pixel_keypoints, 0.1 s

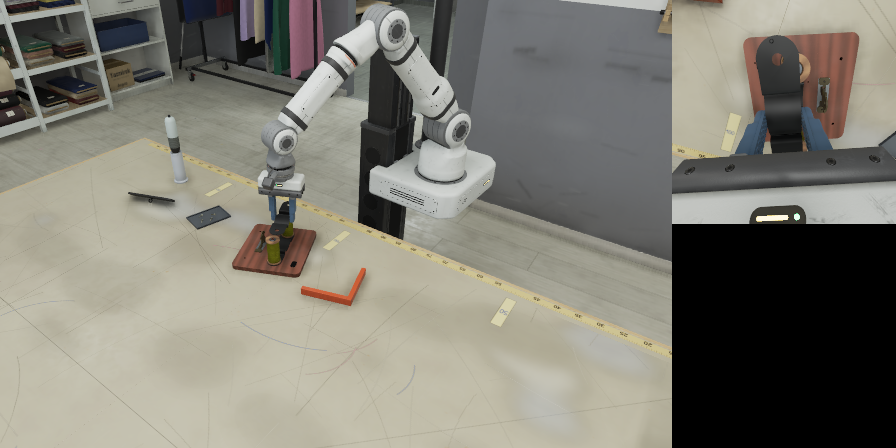R -140 -21 1314, -2 83 56, -99 -10 13, 39. Base. Camera 844, 0 -83 -55

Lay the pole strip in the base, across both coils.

R441431518446489519439488516 B500500500
